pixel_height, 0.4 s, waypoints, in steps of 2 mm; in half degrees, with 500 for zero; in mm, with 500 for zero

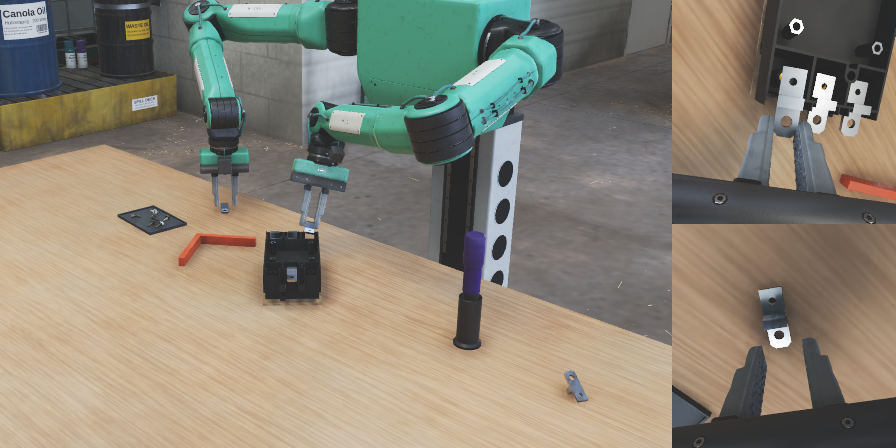R -252 686 1886, 0 100 0, 99 0 14, 30. L -47 636 1625, -20 93 -32, -97 -22 -4, 17. Camera 1479, 0 37 93, 100 -1 0

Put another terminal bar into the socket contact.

R225199397 L310223419501501499483
